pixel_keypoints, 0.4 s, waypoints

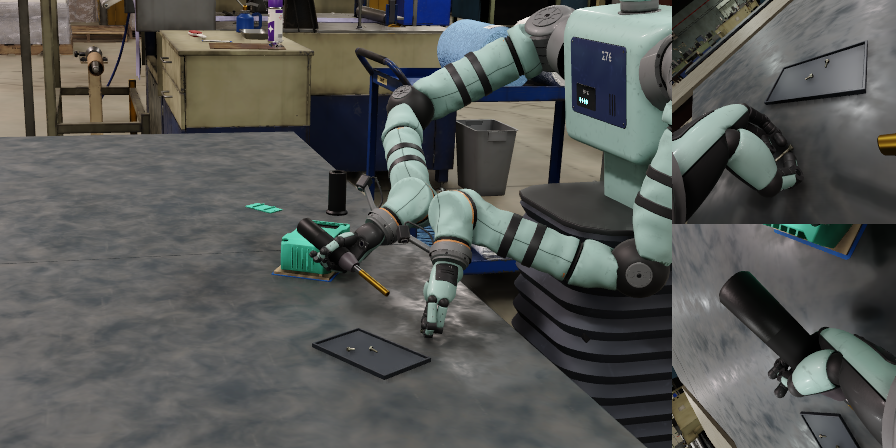R -29 50 1576, -69 4 -72, -33 87 37, 0, tips 13 47 98, 19 41 104, 4 28 100. L 138 170 1497, -24 94 24, 1 -24 97, 5, tips 15 -27 90, 15 -53 91, 5 -37 62. Base. Camera 566, 3 -96 -27

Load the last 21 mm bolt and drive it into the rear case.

R531537500483537500479552500t499493504i499495498m502508505 L609557501588663499589670502t500495498i501507497m500500497 B500500500
